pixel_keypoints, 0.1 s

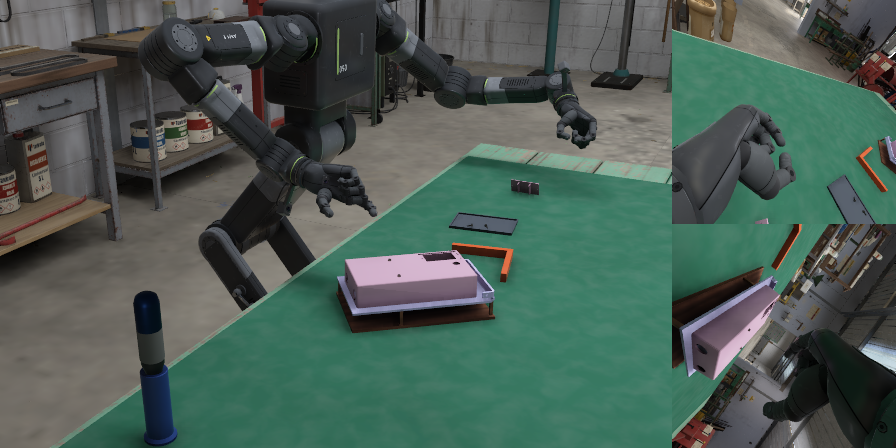R 28 -22 1540, 25 50 -83, 96 -1 29, 48, tips 15 3 124, 15 90 125, 6 44 74, -10 40 66, -22 39 59. L 588 -206 2040, -52 71 -49, -84 -30 46, 2, tips 17 -34 106, 18 -60 108, 7 -43 74, -10 -40 66, -21 -39 60. Base. Camera 719, -1 -93 -37

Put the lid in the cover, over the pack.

R523422505527476513553472509t500512500i500489500m500500501r500500500l500500500 L749331500729376499735378501t500501500i500500500m500500500r500500500l500500500 B500500500
